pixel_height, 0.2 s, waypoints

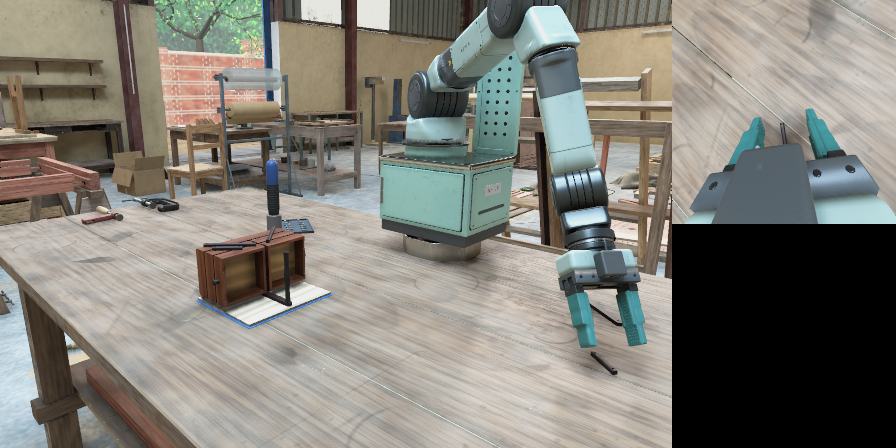R 384 334 624, 4 82 -57, -100 0 -7, 60. Camera 389, 0 26 97, 100 1 0

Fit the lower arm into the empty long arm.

R610347039500500500500
